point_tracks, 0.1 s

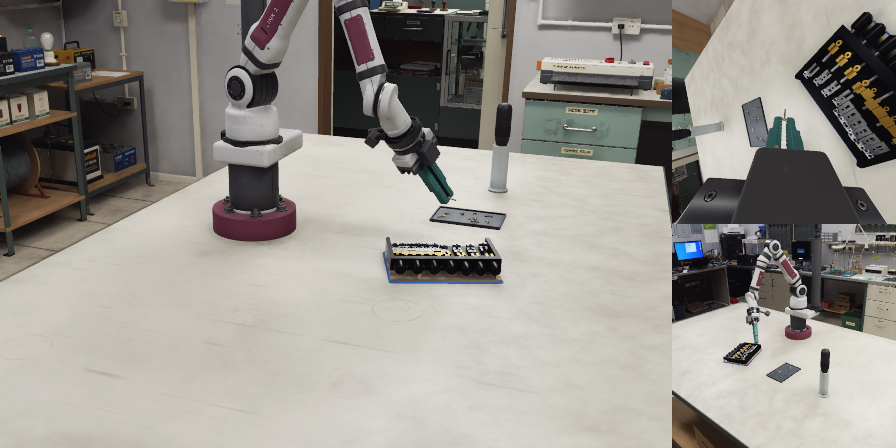R 204 -55 1450, 53 64 56, -55 76 -35, 6. Camera 532, 1 -94 -33
0: (413.6, 149.2, 1.383)
1: (447.2, 188.5, 1.455)
2: (440.2, 198.8, 1.446)

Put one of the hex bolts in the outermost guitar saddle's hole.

0: (403.2, 154.8, 1.369)
1: (442.1, 192.7, 1.434)
2: (435.0, 200.6, 1.433)
